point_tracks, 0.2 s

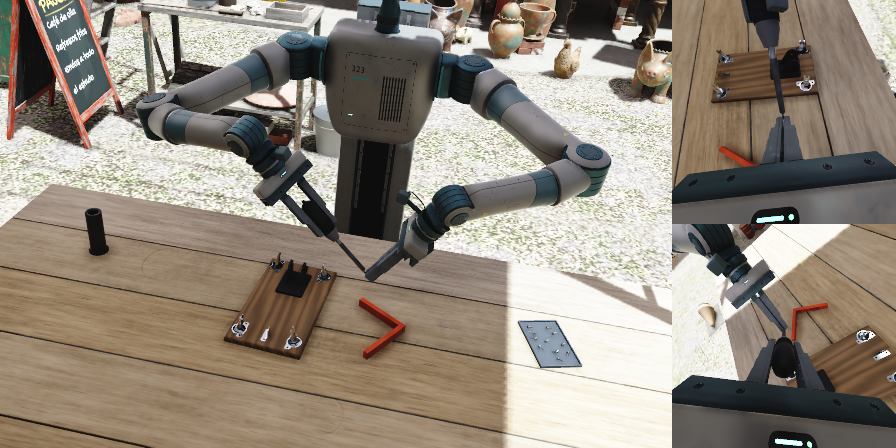R -26 2 1410, 62 72 31, -67 70 -27, 33. L 83 115 1455, -62 59 51, 19 -52 83, 2. Base. Camera 982, 8 -84 -54
0: (288.1, 184.3, 1.372)
1: (331.0, 215.8, 1.417)
2: (315.1, 232.4, 1.403)
10: (406.7, 242.9, 1.394)
11: (371.8, 270.4, 1.464)
12: (370.5, 275.9, 1.446)
base: (0.000, 0.000, 0.000)

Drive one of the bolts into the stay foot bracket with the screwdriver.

0: (277.3, 192.0, 1.388)
1: (322.4, 221.1, 1.424)
2: (310.4, 235.4, 1.414)
10: (406.3, 242.4, 1.393)
11: (371.3, 270.0, 1.463)
12: (370.0, 275.1, 1.446)
